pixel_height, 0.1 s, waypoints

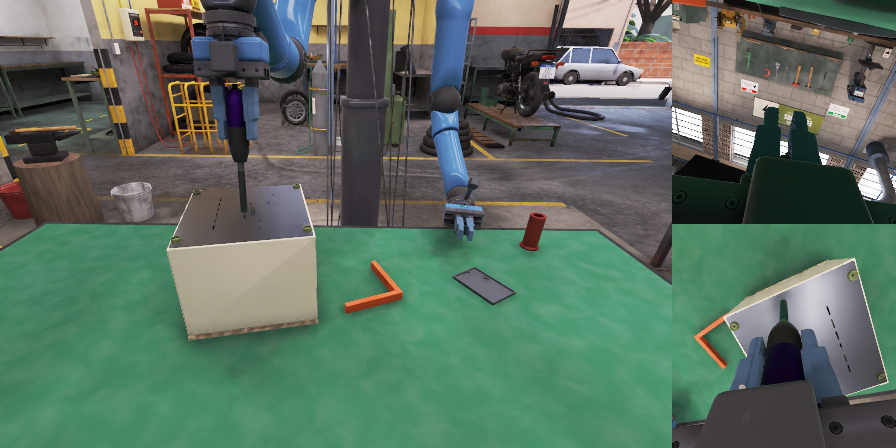R -146 115 523, -1 99 -14, -100 0 4, 31. L 321 405 735, -25 0 -97, 97 0 -25, 12. Base. Camera 492, 0 46 89, 100 -1 0

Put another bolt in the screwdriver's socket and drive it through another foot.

R188135374514515498490 L465232087499500498500 B500500500
